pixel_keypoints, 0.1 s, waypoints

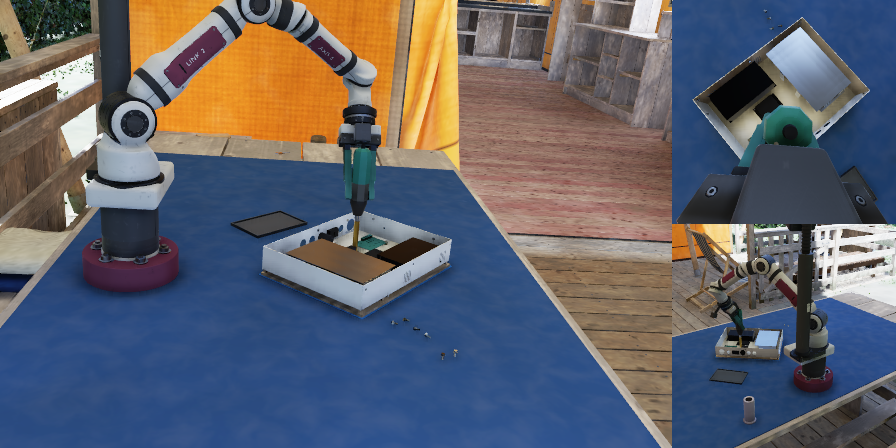R 47 -60 1356, 0 99 -13, -99 -2 -14, 34. Camera 557, 8 -93 -35

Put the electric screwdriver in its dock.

R522365500527453498517453502
